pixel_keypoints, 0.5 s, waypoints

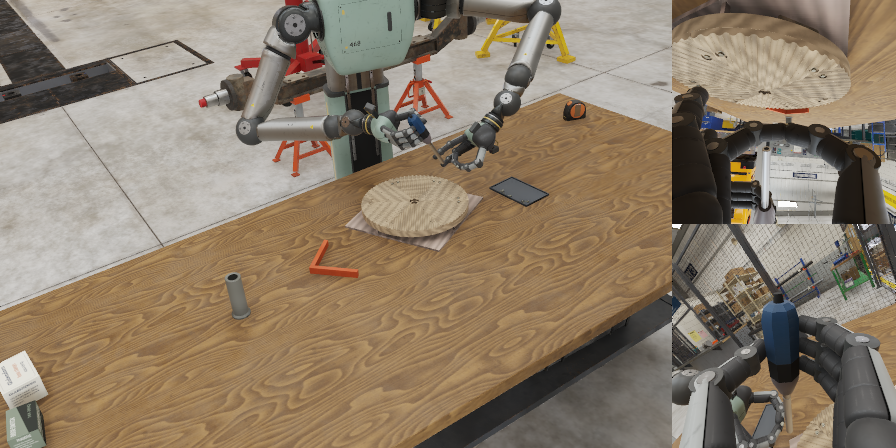R 220 -260 1793, 72 17 -67, -48 82 -30, 25, tips 0 -23 145, 23 20 147, 0 19 146, -23 19 146. L 352 -161 1910, -60 80 5, 51 42 -75, 0, tips 0 9 128, 23 -78 145, 0 -4 130, -23 -77 145. Base. Camera 1801, -11 -84 -53

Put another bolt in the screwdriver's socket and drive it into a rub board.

R549351499583349495578363498t500532485i500483494m500482493r500480491 L638367498615418498611415498t500494496i500500500m500509494 B500500500
